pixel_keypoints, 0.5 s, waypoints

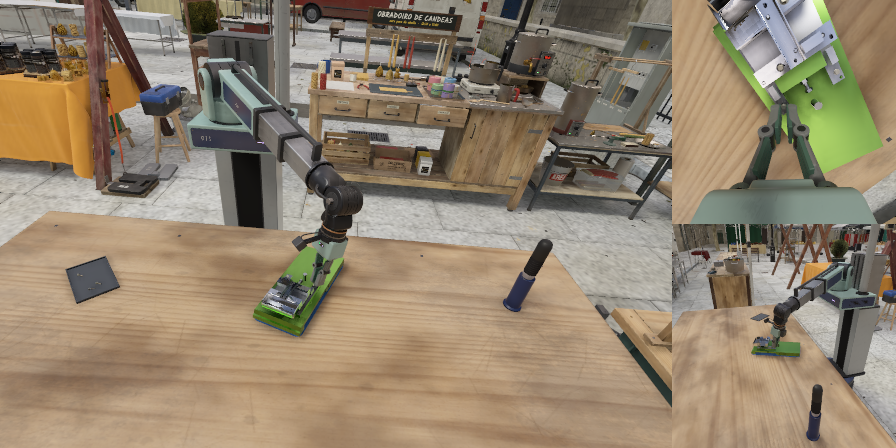R -47 142 883, -28 86 43, -60 -50 62, 6. Base. Camera 686, 8 -82 -57

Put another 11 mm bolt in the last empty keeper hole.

R494525503484586505479579500
